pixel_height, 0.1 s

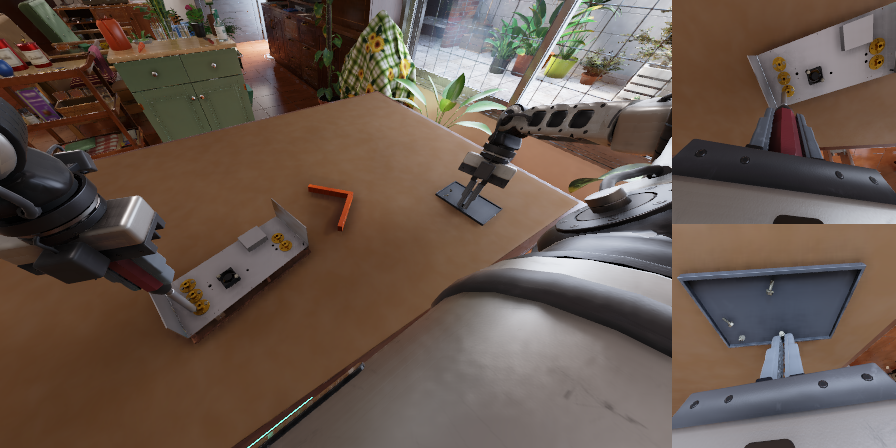R 345 425 431, -28 91 -30, 73 0 -68, 5. L -255 282 142, 0 100 0, 97 0 24, 28. Base. Head -33 50. Camera 445, 0 77 64, 100 0 0

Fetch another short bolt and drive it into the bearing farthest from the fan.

R464201021500500500503 L149277162500500500472 B500500500 E501500
